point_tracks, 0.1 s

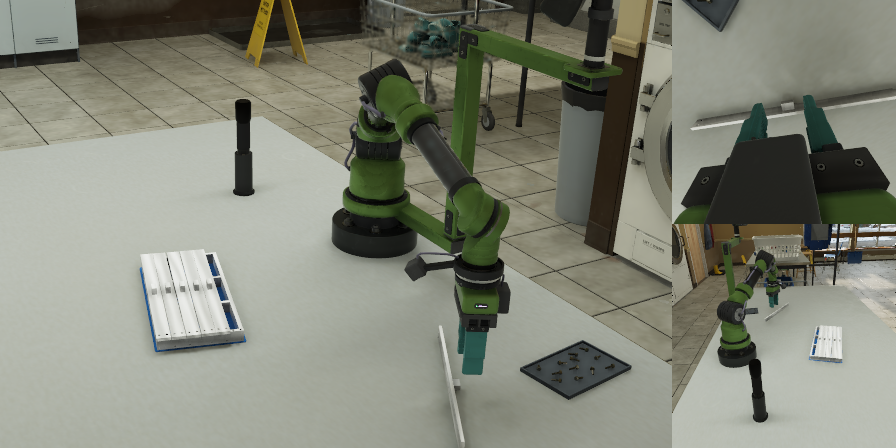R 195 191 1386, -3 92 40, 0 40 -92, 46. Camera 1538, 3 -92 -40
0: (476.2, 280.9, 1.339)
1: (466.3, 343.1, 1.416)
2: (472.1, 366.9, 1.356)

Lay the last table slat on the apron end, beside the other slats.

0: (474.4, 293.5, 1.344)
1: (464.6, 354.8, 1.422)
2: (470.4, 379.0, 1.362)
